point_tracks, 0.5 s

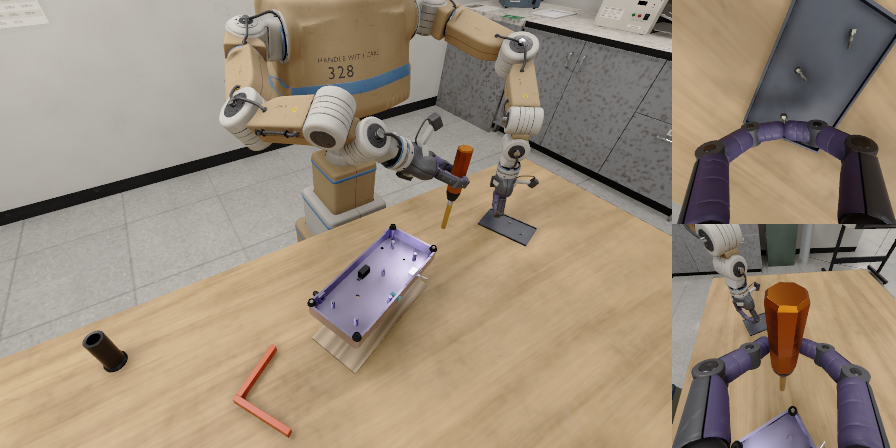R 244 -101 675, 84 15 52, 32 64 -70, 22, tips 0 -19 145, 0 19 146. L 502 -34 1052, 8 75 66, -24 65 -72, 0, tips 0 7 130, 0 -6 130. Base. Camera 717, -2 -74 -68
0: (412.9, 158.4, 0.612)
1: (449.6, 167.6, 0.690)
2: (461.4, 178.7, 0.660)
3: (0.000, -0.019, 0.145)
4: (0.000, 0.019, 0.146)
10: (503.4, 180.5, 0.973)
11: (494.2, 214.2, 1.044)
12: (493.6, 210.2, 1.059)
13: (0.000, 0.007, 0.130)
14: (0.000, -0.006, 0.130)
base: (0.000, 0.000, 0.000)

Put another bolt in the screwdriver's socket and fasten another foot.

0: (433.7, 136.1, 0.675)
1: (472.7, 145.3, 0.736)
2: (478.3, 153.1, 0.719)
3: (0.000, 0.009, 0.131)
4: (0.000, -0.020, 0.125)
10: (506.9, 176.7, 0.956)
11: (498.2, 209.6, 1.034)
12: (492.6, 206.3, 1.046)
13: (0.000, 0.003, 0.127)
14: (0.000, 0.001, 0.126)
